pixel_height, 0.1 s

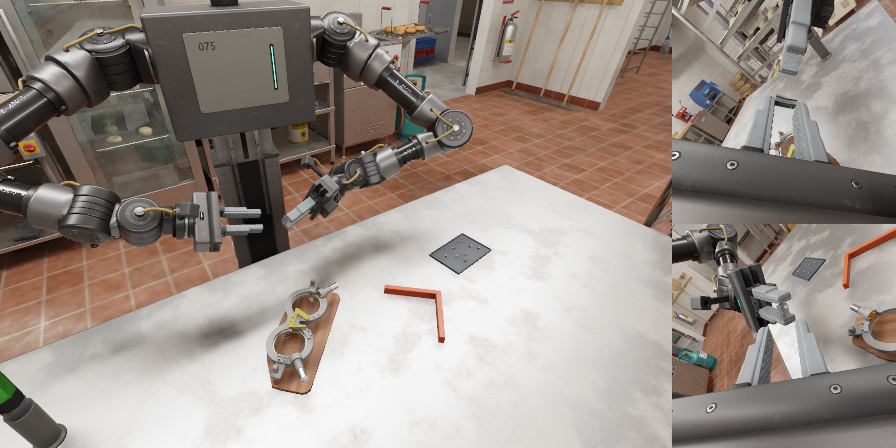R -174 426 595, 89 26 37, 21 49 -85, 25. L -106 444 624, -61 7 -79, -39 84 38, 20. Base. Camera 642, -1 59 81, 100 2 0

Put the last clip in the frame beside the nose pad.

R256220215500500500500 L288218199500500500494 B500500500
